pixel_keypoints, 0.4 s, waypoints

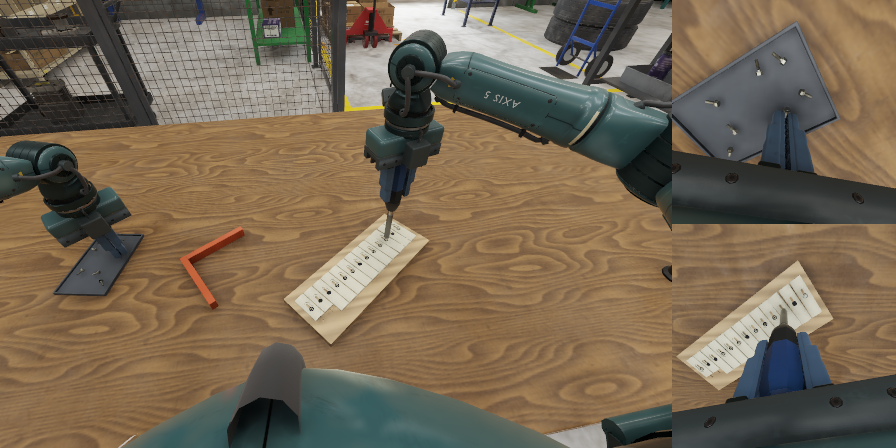R 104 -58 521, 1 70 72, 91 -30 28, 28. L -442 52 596, 0 69 72, 69 -52 50, 2. Base. Camera 481, 0 -69 -72

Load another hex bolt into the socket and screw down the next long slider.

R568353500553450508562446493 L241464482283527482274534487 B500500500
